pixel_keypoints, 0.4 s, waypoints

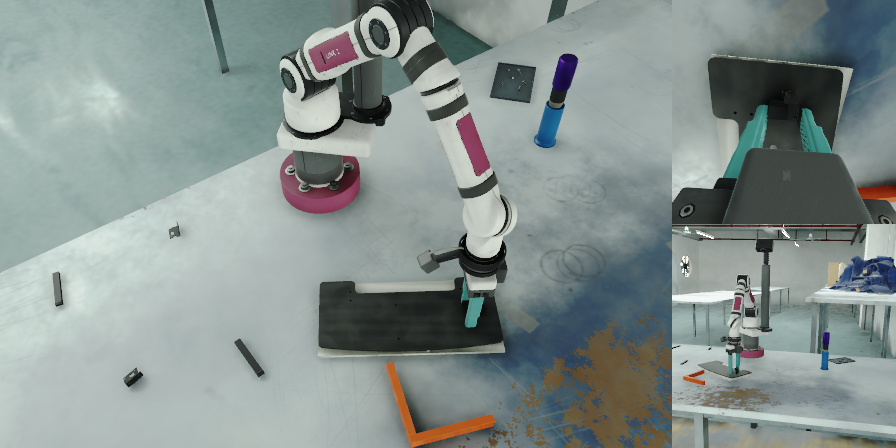R 227 146 948, 6 65 75, 0 76 -66, 33. Camera 857, -6 -65 -76

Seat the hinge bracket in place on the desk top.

R640565502627603506633652497
